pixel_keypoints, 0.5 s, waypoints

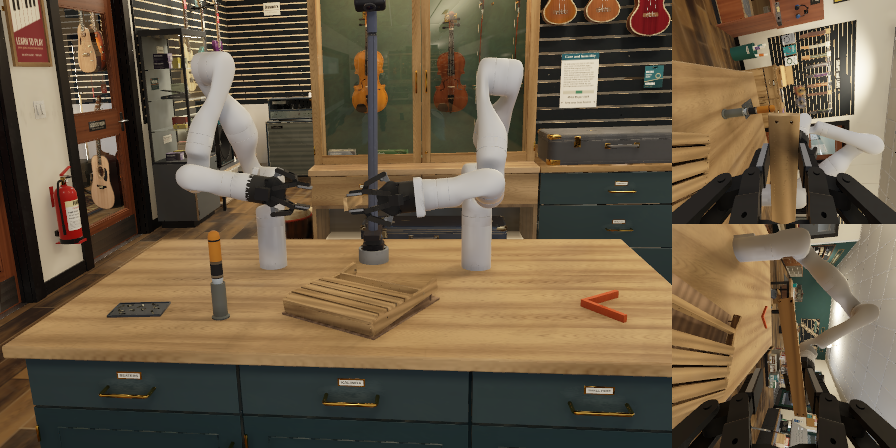R -89 -74 1679, 98 16 -10, 13 -96 -26, 47. L 52 -53 1507, -98 10 17, -11 -99 -9, 31. Camera 633, -4 -97 -24

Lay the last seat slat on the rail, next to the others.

R384434504419475509426456513 L559418512510431520515454510
